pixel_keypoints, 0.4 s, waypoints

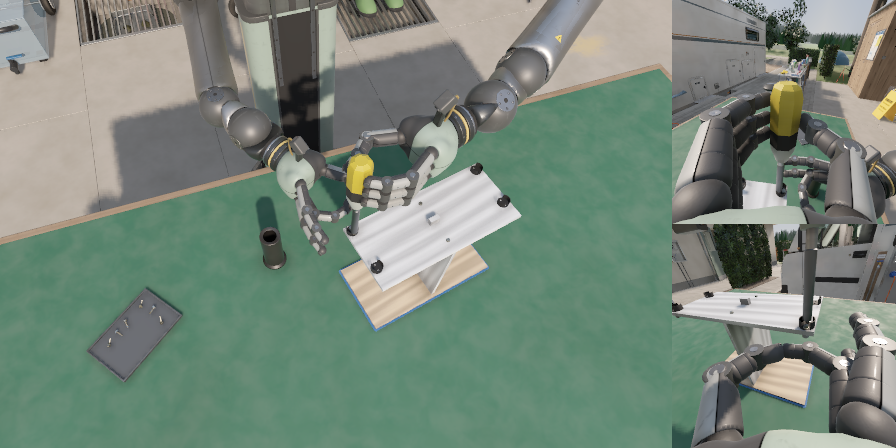R 24 -21 800, 75 63 -19, -65 66 -38, 0, tips 0 -8 128, 23 78 145, 0 4 130, -23 77 145. L 38 -62 638, -82 48 -30, -57 -72 40, 27, tips 0 24 144, 23 -21 146, 0 -21 146, -23 -20 147. Base. Camera 1634, 2 -49 -87

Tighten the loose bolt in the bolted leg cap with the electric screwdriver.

R461416500t500504498i500500500m500492495r500501500 L595371495521416490534441499t500476490i500513495m500513496r500515495 B500500500
